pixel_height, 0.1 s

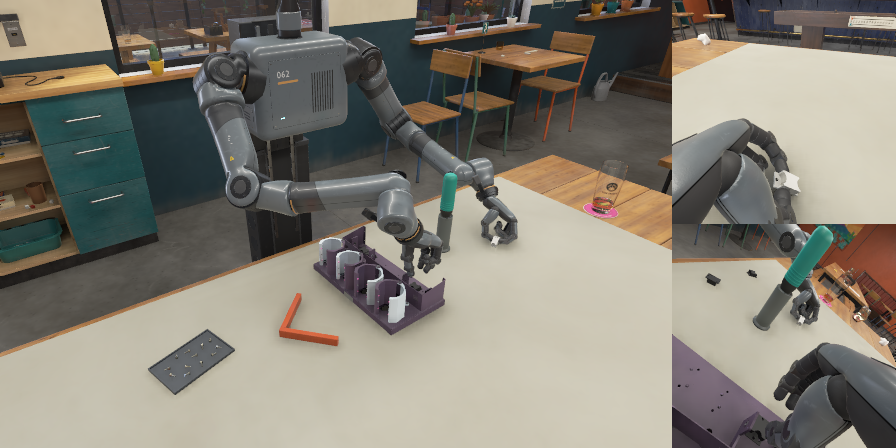R 188 652 884, 0 100 0, 79 0 61, 23, tips 17 27 123, 25 66 125, 6 66 125, -13 40 67. L 451 725 1099, -30 82 -49, -92 -11 37, 3, tips 16 -33 107, 25 -59 108, 6 -45 63, -14 -43 56. Base. Camera 731, -1 51 86, 100 1 0

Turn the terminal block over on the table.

R417267079500500500501t500500500i500500500m500500500r500501500 L495243002506500495497t501496499i500503499m500500500r500501500 B500500500
